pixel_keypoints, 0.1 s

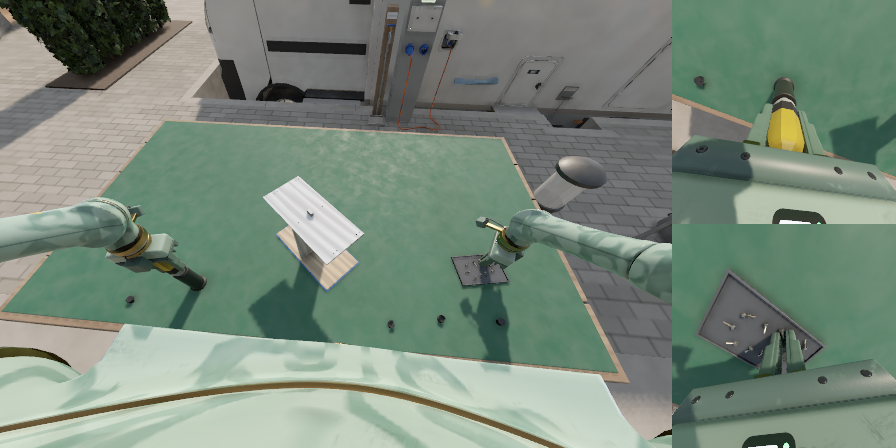R 473 118 713, 0 55 83, 54 -70 46, 8. L -422 109 573, 0 54 84, 99 -11 7, 33. Base. Head 5 57. Camera 676, 0 -55 -84

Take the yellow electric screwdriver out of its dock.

R670527502644561499648547505 L295525469336557473328559477 B500500500
